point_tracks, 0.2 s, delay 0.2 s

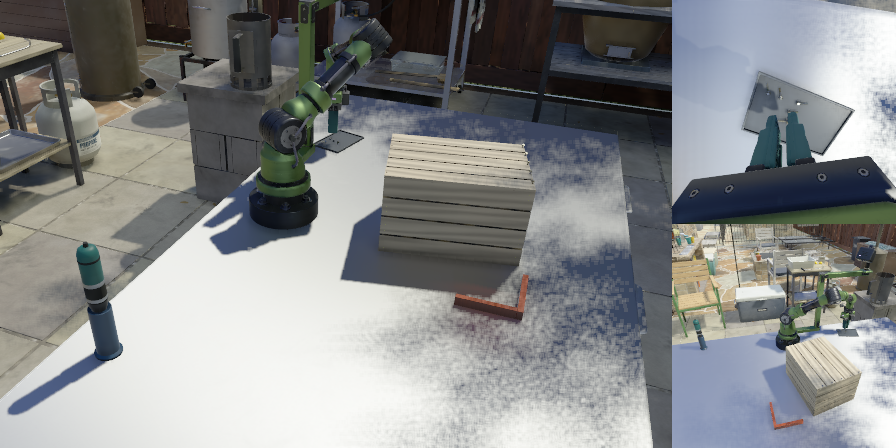R -9 -295 1833, -3 86 51, 4 -51 86, 12. Camera 745, 3 -86 -51
0: (333.1, 88.5, 1.771)
1: (331.7, 128.6, 1.819)
2: (332.2, 124.7, 1.847)

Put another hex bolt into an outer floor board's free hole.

0: (327.4, 95.2, 1.783)
1: (326.3, 135.0, 1.830)
2: (326.1, 130.9, 1.858)
